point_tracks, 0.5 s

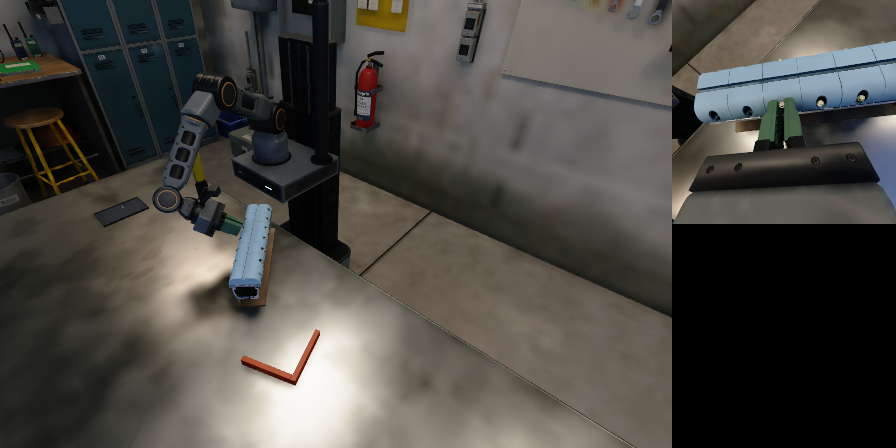R -282 10 971, 86 38 35, 6 59 -80, 6. Base. Camera 1476, 2 -79 -62
0: (193.1, 209.7, 0.929)
1: (236.2, 223.7, 0.981)
2: (234.6, 229.2, 0.960)
base: (0.000, 0.000, 0.000)

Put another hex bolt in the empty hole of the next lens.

0: (193.6, 211.6, 0.933)
1: (236.4, 226.1, 0.982)
2: (235.2, 230.3, 0.966)
